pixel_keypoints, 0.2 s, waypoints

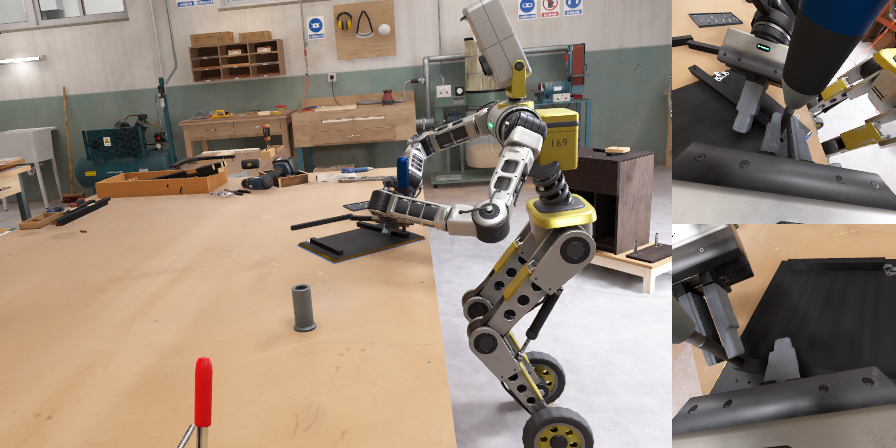R 152 24 1783, -41 77 -49, -83 -8 55, 0. L 198 -4 1743, 38 25 89, 91 6 -41, 10. Base. Camera 521, -8 -96 -26

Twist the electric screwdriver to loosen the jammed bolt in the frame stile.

R563473502553520505547519505 L563481495570496502563497497 B500500500
